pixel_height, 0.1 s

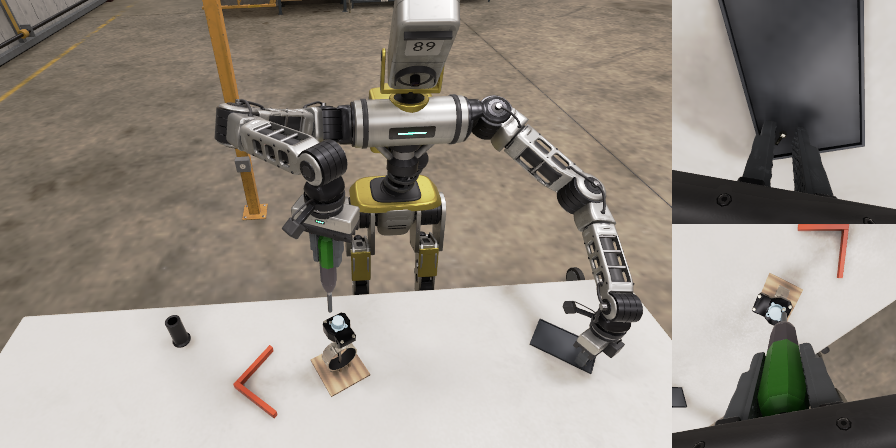R -31 545 534, -1 100 -1, -93 0 38, 30. L 599 929 534, -1 100 0, 86 1 51, 17. Base. Camera 944, -2 65 76, 100 3 0

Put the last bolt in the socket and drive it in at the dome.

R327253406500500500470 L583358014500500500495 B500500500
